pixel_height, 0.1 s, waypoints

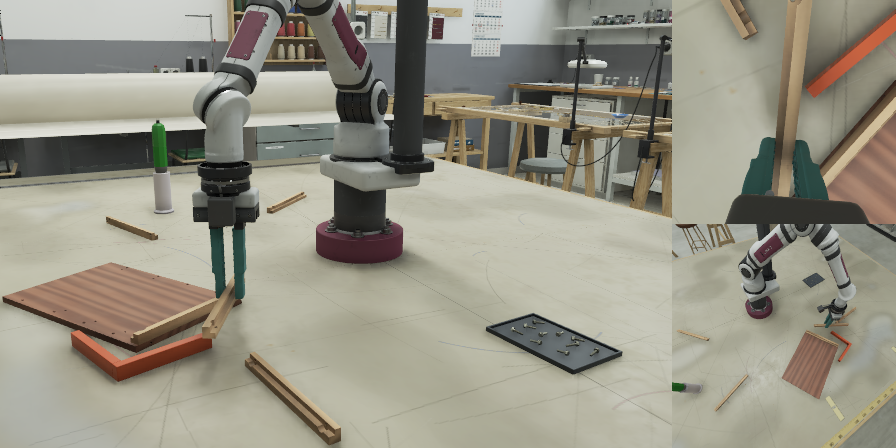R -143 314 819, 0 100 -1, -100 1 4, 14. Camera 379, 0 26 97, 100 0 0

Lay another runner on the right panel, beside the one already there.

R205279065502529500486
